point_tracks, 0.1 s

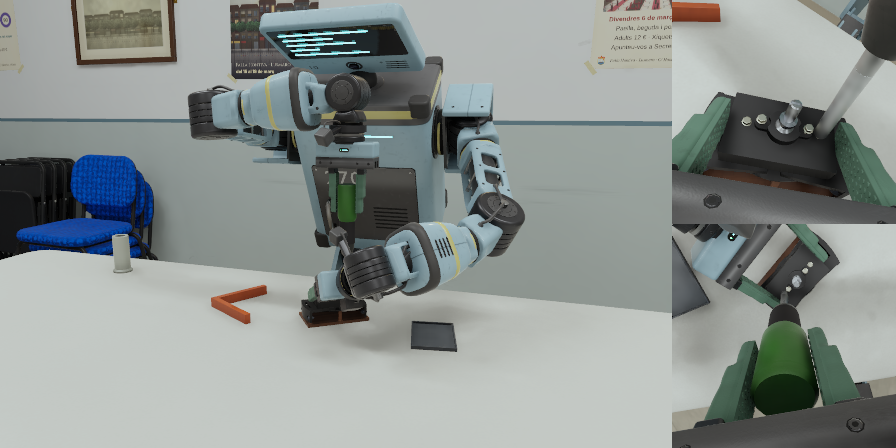R 21 -34 1032, -1 98 19, -95 -6 29, 37. L -3 135 1055, -27 28 92, 95 -6 30, 79. Base. Camera 397, 0 -98 -20
0: (346.7, 141.1, 1.008)
1: (360.6, 205.7, 1.023)
2: (331.8, 204.1, 1.040)
10: (352.0, 281.0, 0.945)
11: (357.4, 289.8, 1.070)
12: (308.7, 294.7, 1.040)
base: (0.000, 0.000, 0.000)

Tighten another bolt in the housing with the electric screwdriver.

0: (346.6, 141.7, 1.009)
1: (351.3, 205.6, 1.031)
2: (340.9, 205.3, 1.033)
10: (352.5, 283.5, 0.946)
11: (354.3, 292.9, 1.069)
12: (313.0, 297.3, 1.044)
